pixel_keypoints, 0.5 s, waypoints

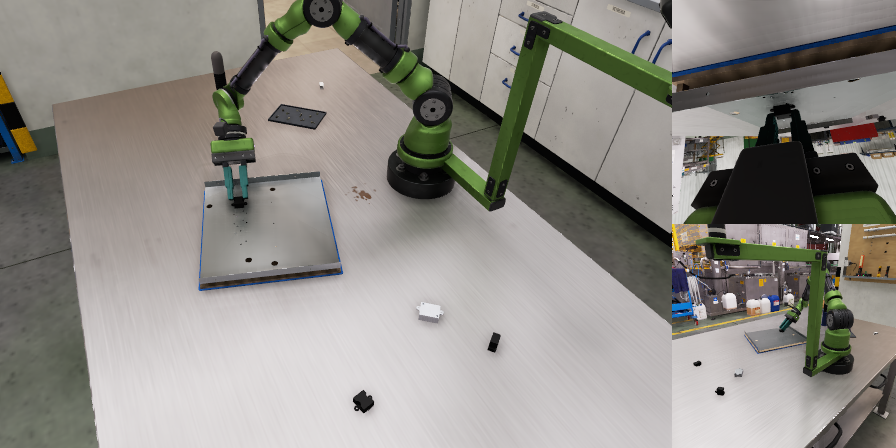R -224 -68 1129, 11 99 -4, 99 -10 12, 21. Camera 752, 0 -74 -67

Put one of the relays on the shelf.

R396379499395457500410455499
